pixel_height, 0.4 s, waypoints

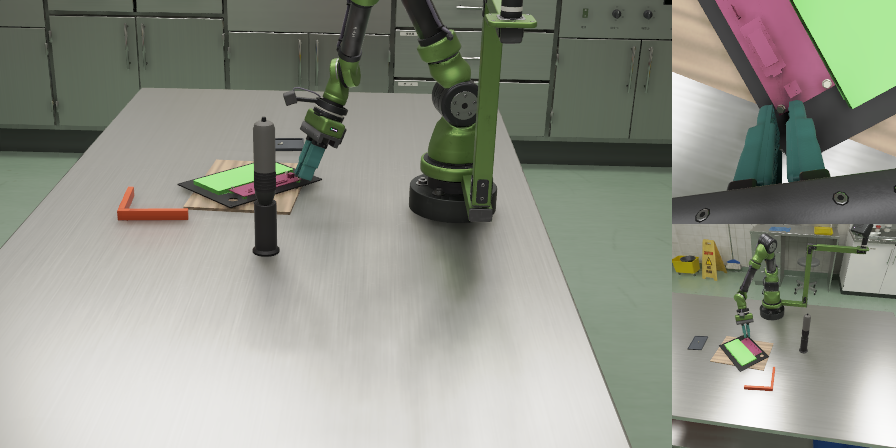R -57 680 1929, -37 91 -17, -40 1 92, 11. Camera 712, 0 38 92, 100 -1 0

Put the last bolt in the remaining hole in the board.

R303161049505468493507
